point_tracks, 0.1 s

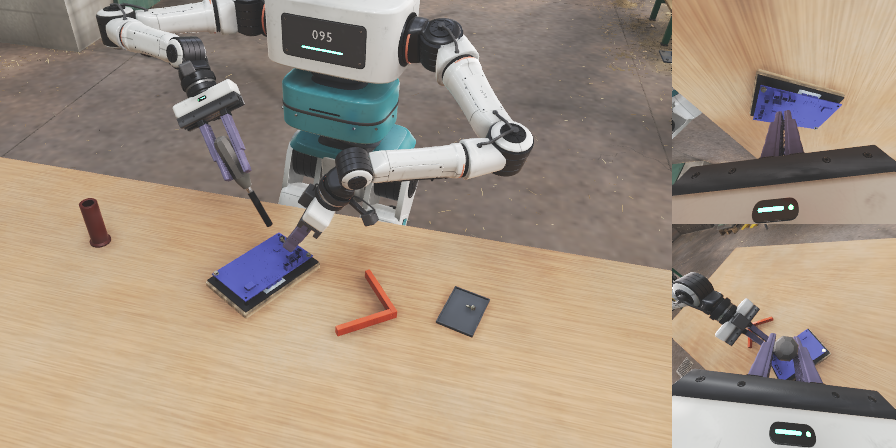R -197 -106 1127, 40 92 -5, -91 40 15, 30. L -95 40 1206, -49 54 68, -30 63 -72, 4. Base. Camera 893, 1 -77 -64
0: (211.8, 114.4, 1.134)
1: (246.5, 164.2, 1.123)
2: (224.0, 174.8, 1.131)
10: (317.0, 210.3, 1.124)
11: (288.2, 245.6, 1.197)
12: (292.2, 238.4, 1.214)
base: (0.000, 0.000, 0.000)

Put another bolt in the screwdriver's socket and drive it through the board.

0: (211.8, 114.0, 1.133)
1: (239.8, 166.9, 1.125)
2: (230.7, 171.2, 1.128)
10: (312.6, 208.5, 1.123)
11: (283.5, 242.7, 1.198)
12: (287.5, 236.9, 1.212)
